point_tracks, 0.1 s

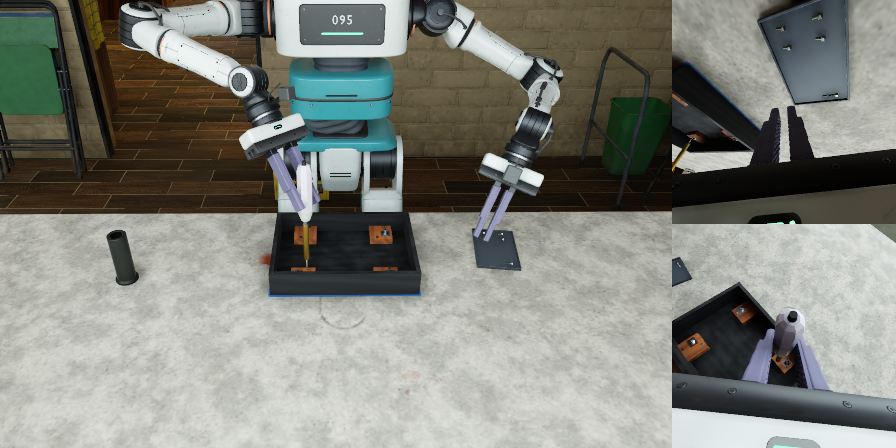R -59 -45 1122, 43 90 3, -73 37 -57, 28. L 323 21 1258, -39 91 14, 91 41 -12, 12. Base. Camera 781, 0 -83 -56
0: (278.5, 145.0, 1.118)
1: (314.3, 196.0, 1.136)
2: (295.6, 204.5, 1.108)
10: (504.9, 182.5, 1.241)
11: (488.1, 235.4, 1.256)
12: (474.8, 229.6, 1.260)
base: (0.000, 0.000, 0.000)

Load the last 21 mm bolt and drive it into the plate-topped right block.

0: (278.5, 144.6, 1.118)
1: (309.0, 198.0, 1.127)
2: (301.1, 201.6, 1.116)
10: (506.3, 183.1, 1.235)
11: (491.4, 236.8, 1.252)
12: (477.8, 231.2, 1.260)
